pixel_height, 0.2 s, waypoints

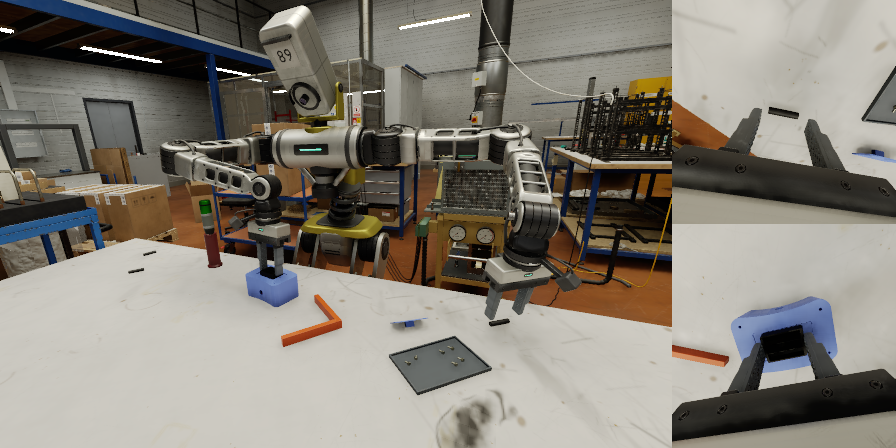R -184 329 751, -3 100 -6, -79 1 62, 50. L 330 365 569, -5 98 20, -98 0 -22, 56. Base. Camera 406, -1 28 96, 100 5 0

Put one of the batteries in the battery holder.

R270266079500500500490 L503309041
